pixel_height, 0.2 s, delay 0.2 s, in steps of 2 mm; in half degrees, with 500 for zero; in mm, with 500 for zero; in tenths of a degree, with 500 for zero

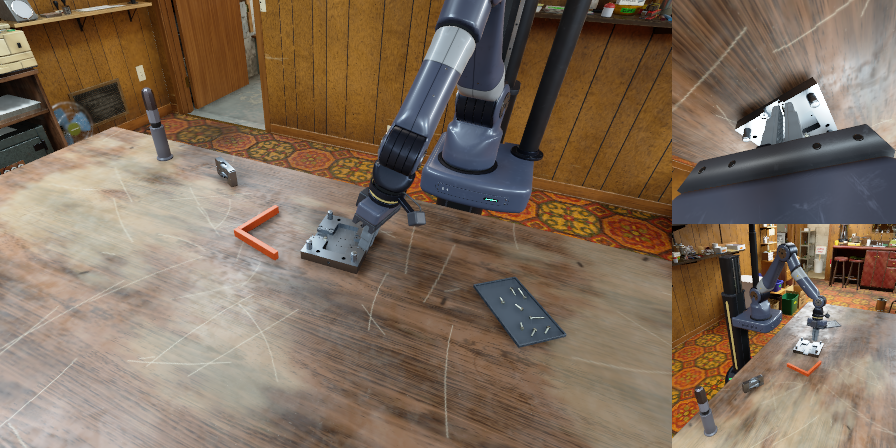R 72 513 625, -21 97 8, -59 -6 -81, 6. Base. Camera 1318, 1 60 80, 100 -2 0

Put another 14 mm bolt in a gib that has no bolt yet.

R365243400500500500494
